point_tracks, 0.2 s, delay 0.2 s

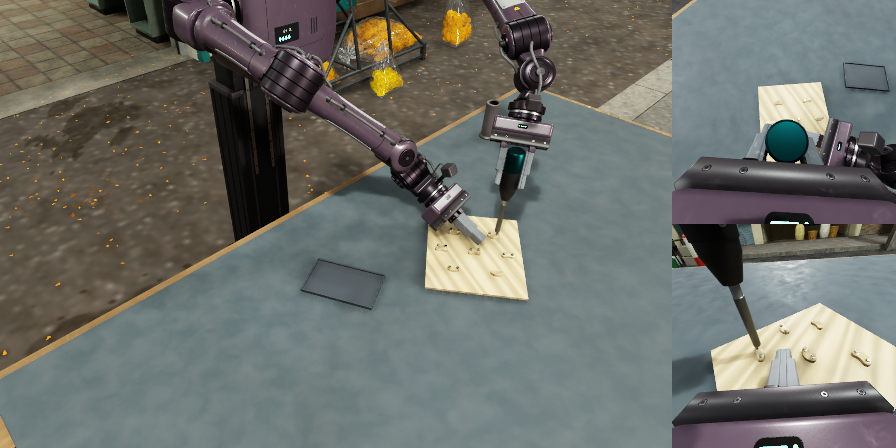R 307 29 1142, 70 70 -13, -62 50 -60, 0. L 346 -86 1054, -19 97 11, -94 -22 27, 35. Base. Camera 772, -1 -77 -64
0: (437.1, 197.7, 1.158)
1: (479.4, 234.2, 1.148)
2: (475.2, 239.0, 1.136)
10: (522.8, 120.1, 1.041)
11: (494.7, 177.4, 1.062)
12: (522.9, 182.8, 1.047)
base: (0.000, 0.000, 0.000)

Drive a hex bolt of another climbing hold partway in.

0: (436.2, 200.0, 1.162)
1: (477.6, 236.9, 1.154)
2: (473.4, 241.7, 1.142)
10: (519.5, 124.4, 1.044)
11: (500.4, 183.2, 1.060)
12: (510.7, 185.1, 1.054)
